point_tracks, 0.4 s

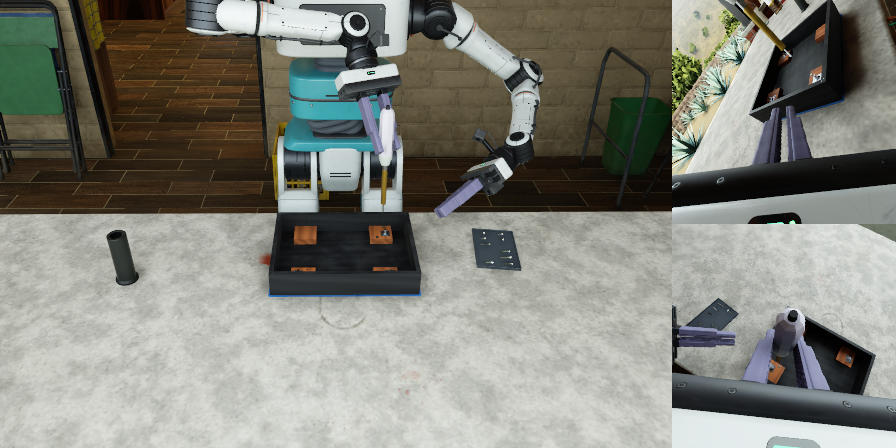R 106 -162 1187, 27 96 -7, -91 23 -34, 28. L 243 -30 1294, -76 59 -27, -29 7 95, 9. Base. Camera 781, 0 -83 -56
0: (369.9, 90.7, 1.195)
1: (395.8, 143.0, 1.195)
2: (375.5, 147.2, 1.179)
10: (478.5, 179.5, 1.327)
11: (439.1, 210.2, 1.308)
12: (445.0, 209.0, 1.281)
base: (0.000, 0.000, 0.000)

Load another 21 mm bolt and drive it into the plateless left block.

0: (326.4, 92.8, 1.195)
1: (346.9, 146.2, 1.192)
2: (338.2, 148.1, 1.185)
10: (480.9, 177.3, 1.318)
11: (444.0, 213.2, 1.309)
12: (447.0, 209.8, 1.280)
